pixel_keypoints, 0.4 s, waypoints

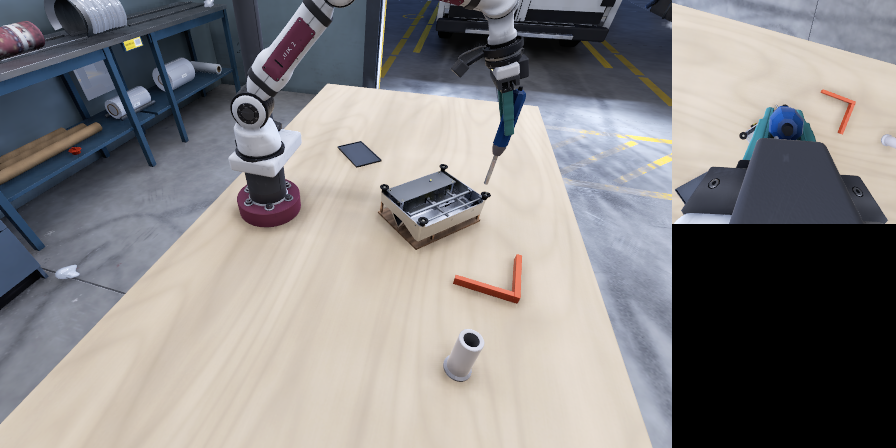R 373 -215 731, 35 74 58, -16 65 -74, 29. Camera 591, 0 -75 -66

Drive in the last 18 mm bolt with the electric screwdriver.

R671272483672352473675358501
